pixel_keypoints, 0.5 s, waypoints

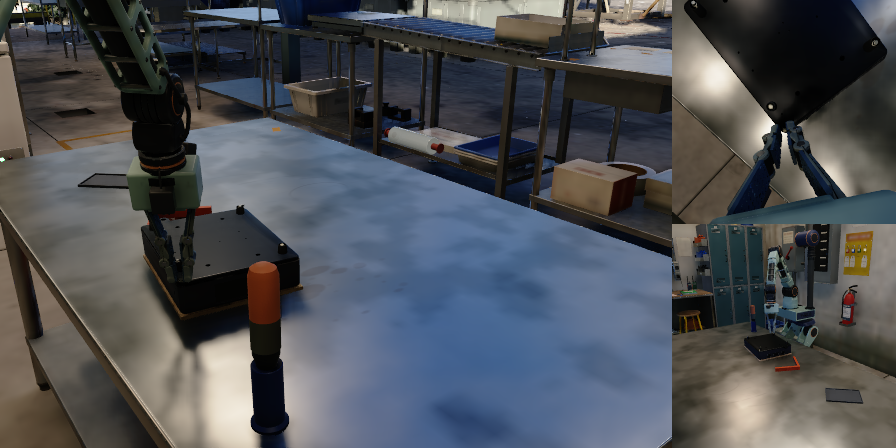R -245 69 998, -1 85 53, 100 -4 8, 11. Base. Camera 532, -1 -92 -38

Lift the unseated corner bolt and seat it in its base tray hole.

R334468501334567501353566501 B500500500
